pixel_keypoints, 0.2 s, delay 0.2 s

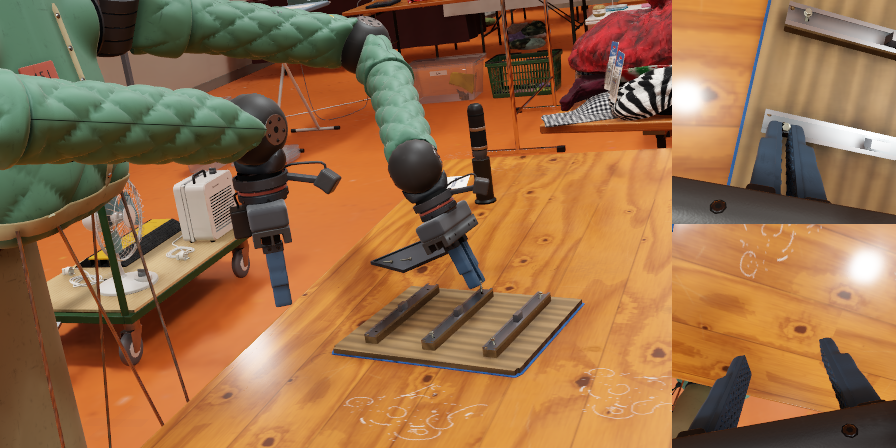R -71 81 1286, 15 95 28, 13 26 -96, 60. L 227 90 1640, 47 88 4, -53 32 -79, 6. Camera 635, -15 -95 -29

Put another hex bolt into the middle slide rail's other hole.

R428460500 L603488501634587502640581500
